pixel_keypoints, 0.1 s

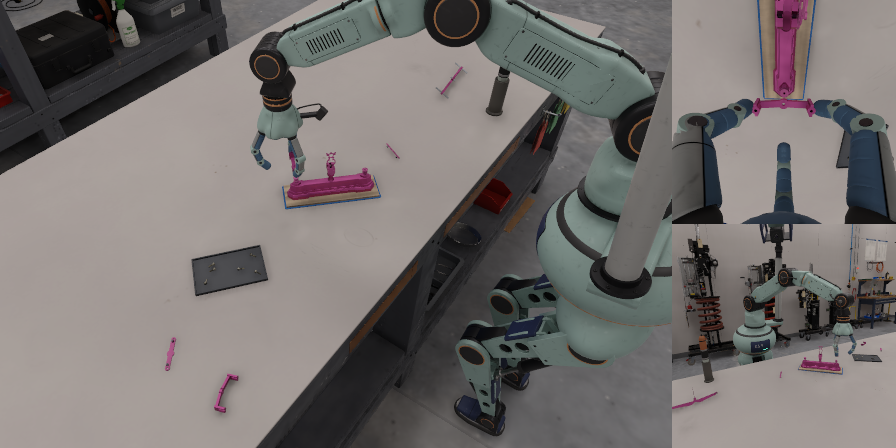R -116 -140 1134, 1 69 72, -32 69 -65, 70, tips 0 -46 147, 38 23 147, -33 19 146. Base. Camera 836, -1 -69 -73

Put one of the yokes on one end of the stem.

R443339501454392497441422506t500505499i495494499m500500500 B500500500
